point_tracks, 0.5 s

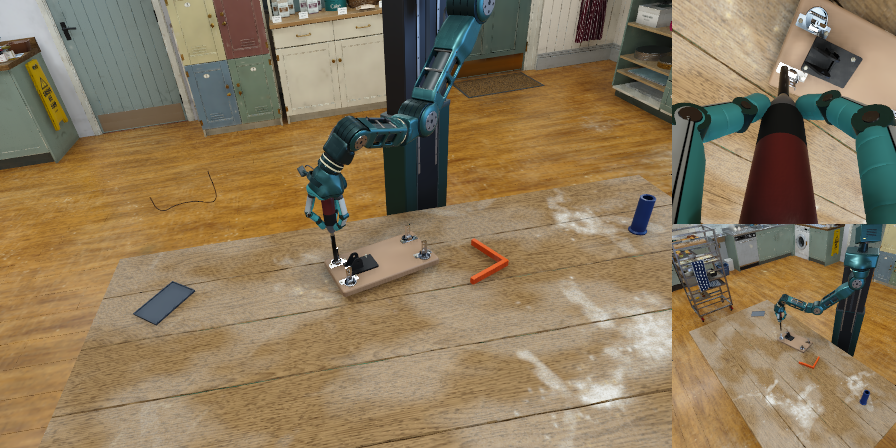R -13 -4 1171, 9 82 57, 96 -21 16, 24, tips 0 -21 152, 17 10 151, -18 10 152. Base. Camera 870, -11 -82 -56
0: (325.4, 180.7, 1.103)
1: (321.7, 223.1, 1.168)
2: (338.1, 219.5, 1.175)
3: (0.000, -0.021, 0.152)
4: (0.017, 0.010, 0.151)
5: (-0.018, 0.010, 0.152)
base: (0.000, 0.000, 0.000)

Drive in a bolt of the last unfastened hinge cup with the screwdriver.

0: (319.7, 175.8, 1.153)
1: (319.3, 216.1, 1.220)
2: (329.7, 213.8, 1.224)
3: (0.000, 0.001, 0.140)
4: (-0.008, -0.007, 0.134)
5: (0.009, -0.006, 0.134)
